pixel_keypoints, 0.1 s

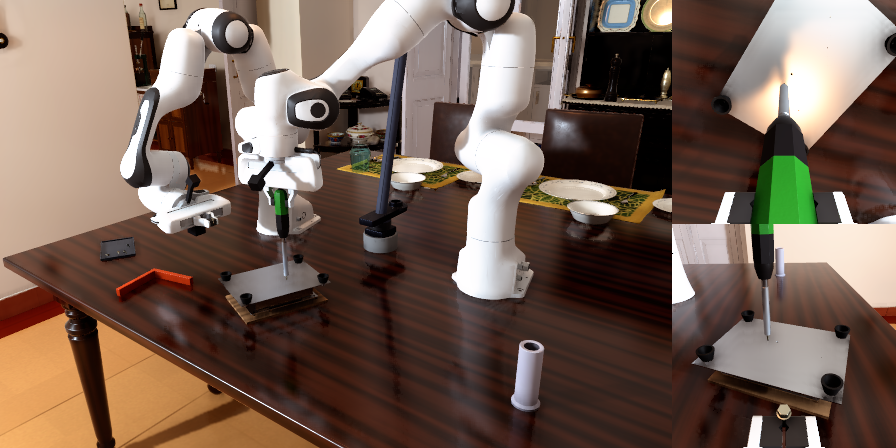R -321 -5 1417, 75 31 -58, -66 28 -70, 2. L -124 -53 1256, 2 94 33, -90 -12 42, 28. Camera 632, -2 -94 -35

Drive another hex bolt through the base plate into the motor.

R347475500377495498372496502 L438380496437458492445460501
